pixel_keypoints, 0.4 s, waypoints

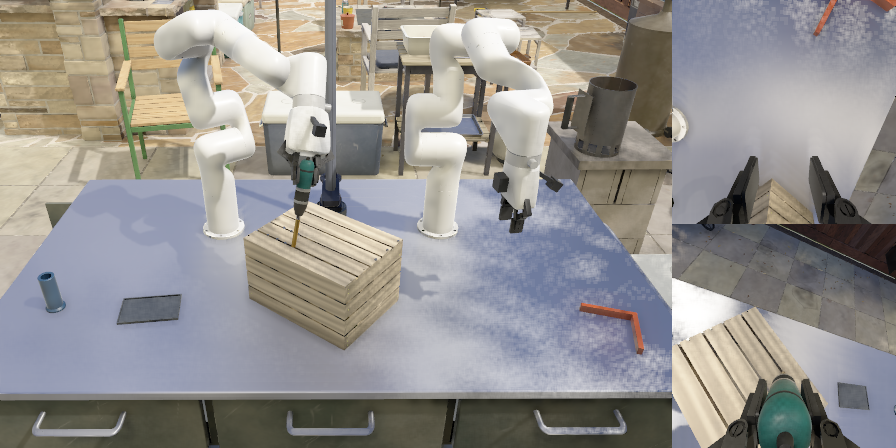R -70 -113 1336, -5 99 -11, -94 -8 -33, 34. L 417 -15 1389, 0 85 53, 18 52 -83, 50. Camera 976, 0 -85 -53

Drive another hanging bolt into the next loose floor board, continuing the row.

R446338439458419456448420465
